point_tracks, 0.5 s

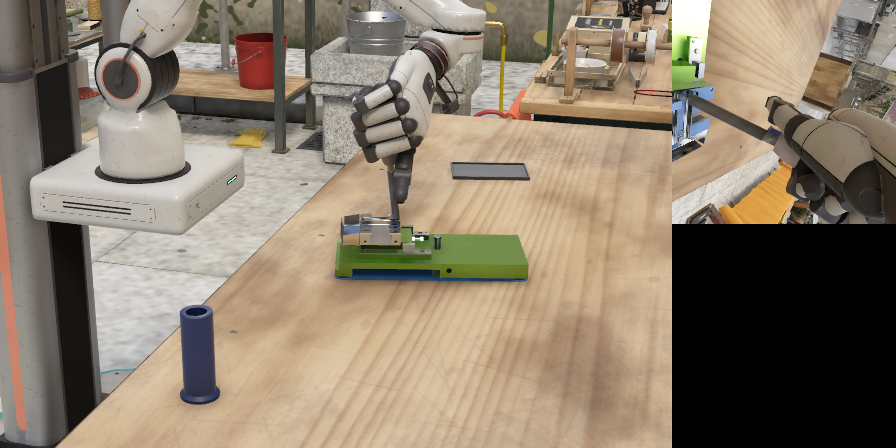R 0 -106 1647, -89 45 0, 25 50 -83, 0, tips 94 135 113, 31 51 94, 8 50 80, -17 50 77, -40 58 88. Base. Camera 1415, 0 -94 -34
0: (407.8, 114.7, 1.647)
1: (333.0, 148.1, 1.655)
2: (336.5, 154.2, 1.639)
3: (0.094, 0.135, 0.113)
4: (0.031, 0.051, 0.094)
5: (0.008, 0.050, 0.080)
6: (-0.017, 0.050, 0.077)
7: (-0.040, 0.058, 0.088)
base: (0.000, 0.000, 0.000)

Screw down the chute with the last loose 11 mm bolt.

0: (417.7, 114.7, 1.676)
1: (341.7, 140.7, 1.673)
2: (345.0, 145.0, 1.656)
3: (0.091, 0.136, 0.113)
4: (0.031, 0.052, 0.091)
5: (0.008, 0.052, 0.079)
6: (-0.017, 0.051, 0.075)
7: (-0.040, 0.058, 0.087)
